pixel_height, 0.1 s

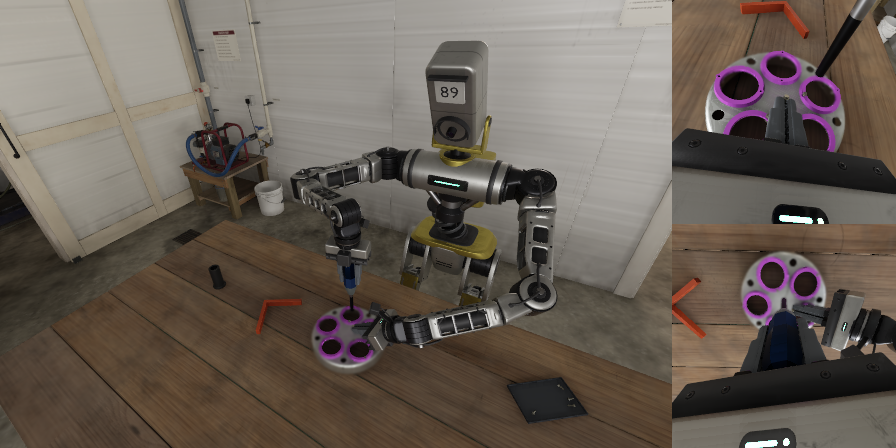R -4 620 691, 0 100 0, 94 0 -33, 34. L 9 777 647, -69 53 49, 58 1 81, 2. Base. Camera 854, -4 54 84, 100 7 0

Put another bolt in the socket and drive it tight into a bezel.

R358281239500500500490 L368330091500500500498 B500500500
